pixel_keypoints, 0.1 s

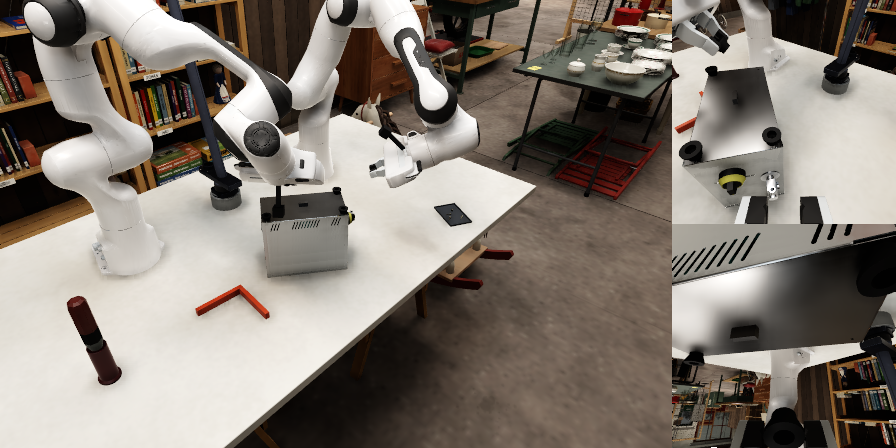R -125 -108 1135, 6 19 98, -100 -4 7, 24. L 103 -146 1224, -91 31 27, 5 -58 82, 20. Camera 847, 0 -81 -58

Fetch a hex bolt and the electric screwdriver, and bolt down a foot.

R442403524451442516437443510 L589404498553423522549431529
